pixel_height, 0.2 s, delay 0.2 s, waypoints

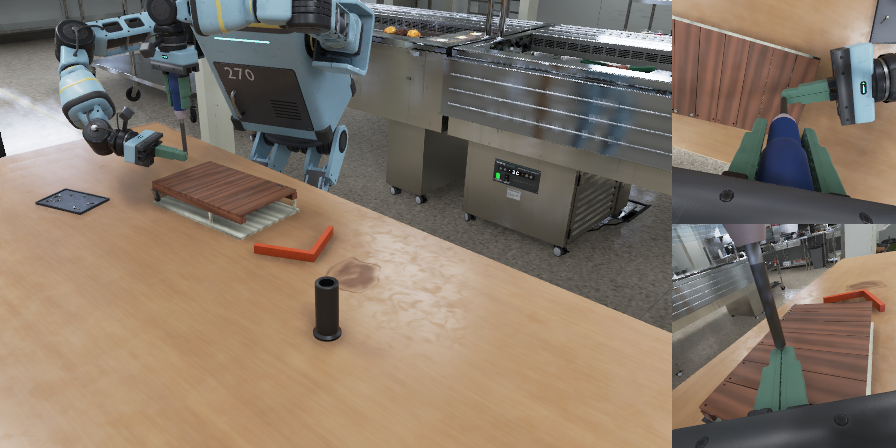R -374 504 1399, 97 16 -18, -18 0 -98, 0. L -364 372 1395, 0 100 0, -80 0 60, 34. Base. Camera 619, 0 44 90, 100 0 0

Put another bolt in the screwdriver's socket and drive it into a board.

R181153117500502499500 L178099251499500498486 B500500500
